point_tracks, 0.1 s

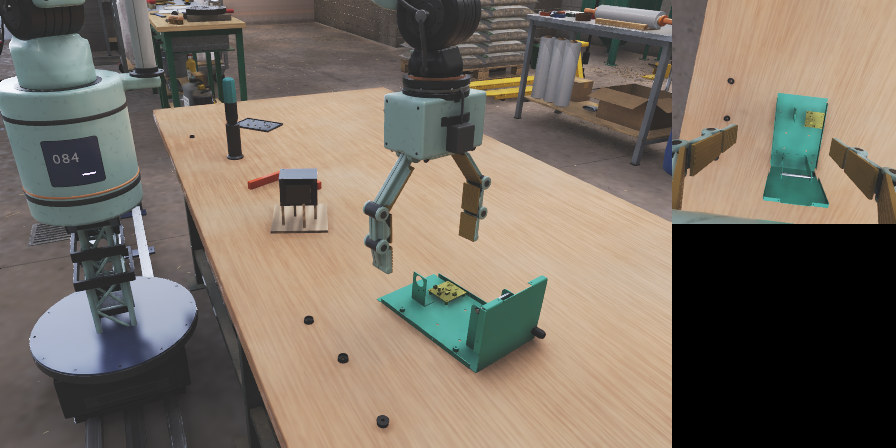R 141 41 810, 3 91 40, 83 -25 50, 165. Base. Camera 538, 0 -89 -46
0: (430.5, 175.4, 0.762)
1: (379.6, 266.9, 0.764)
2: (468.9, 234.1, 0.857)
base: (0.000, 0.000, 0.000)

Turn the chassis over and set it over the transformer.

0: (456.4, 195.9, 0.767)
1: (408.9, 288.5, 0.766)
2: (493.4, 251.5, 0.861)
